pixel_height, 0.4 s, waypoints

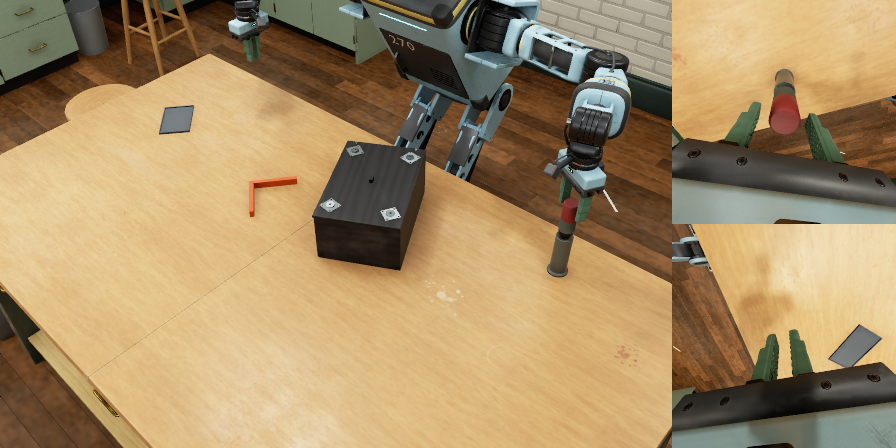R -303 994 1872, 0 100 0, -71 -1 -71, 16. L 455 1012 1152, 0 100 0, -27 0 96, 58. Base. Camera 1210, -4 67 74, 100 6 0

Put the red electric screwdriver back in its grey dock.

R253055215 L576188247500500500500
